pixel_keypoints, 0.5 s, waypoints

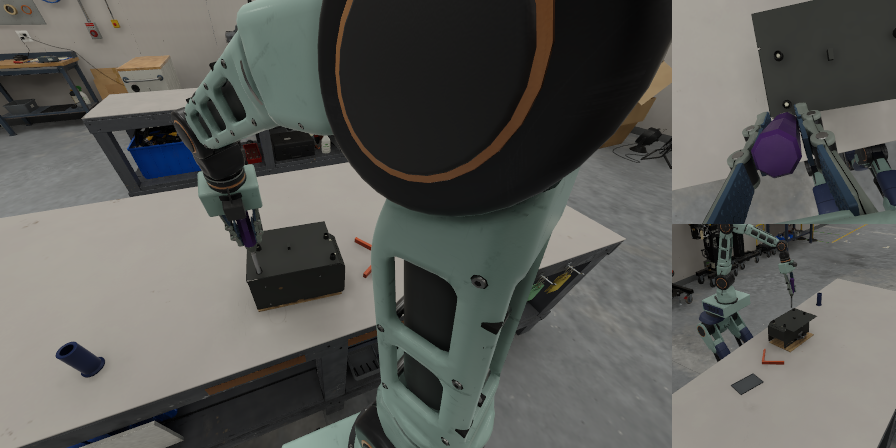R -202 27 577, -9 57 82, 95 -21 25, 28. Base. Camera 691, 0 -76 -65

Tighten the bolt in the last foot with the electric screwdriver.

R398455516405507519414504507
